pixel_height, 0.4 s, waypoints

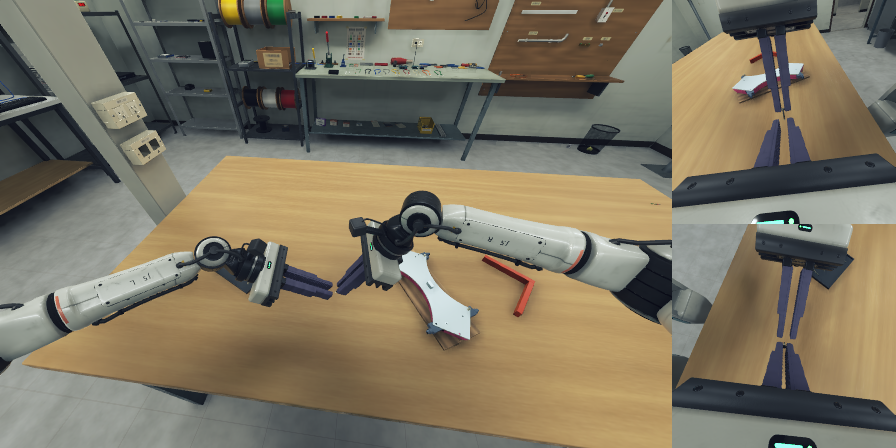R 18 470 276, -47 88 0, -1 0 100, 6. L -24 487 278, 85 53 1, 1 0 -100, 14. Base. Head 0 44. Camera 566, 0 69 72, 100 0 0

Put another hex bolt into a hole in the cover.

R384288098507484484494 L290276102468473525516 B500500500
